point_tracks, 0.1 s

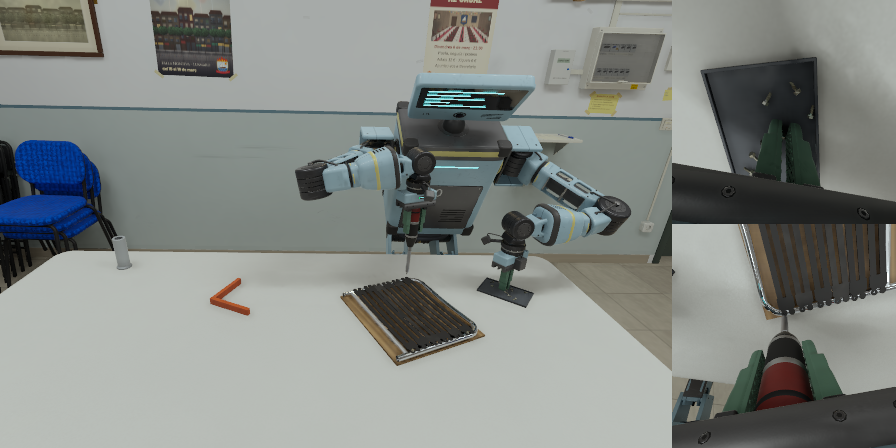R 235 13 1179, -3 92 39, -91 13 -38, 37. L 534 196 1228, -2 92 38, 84 -19 50, 7. Base. Camera 654, 2 -92 -38
0: (416.2, 189.7, 1.133)
1: (419.6, 226.0, 1.190)
2: (404.0, 228.6, 1.168)
10: (510.7, 250.8, 1.182)
11: (505.8, 283.5, 1.235)
12: (500.6, 285.8, 1.222)
base: (0.000, 0.000, 0.000)

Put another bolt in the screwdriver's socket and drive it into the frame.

0: (416.3, 189.2, 1.132)
1: (418.4, 225.7, 1.188)
2: (405.5, 227.8, 1.170)
10: (510.7, 250.9, 1.183)
11: (505.8, 283.6, 1.236)
12: (500.5, 285.9, 1.222)
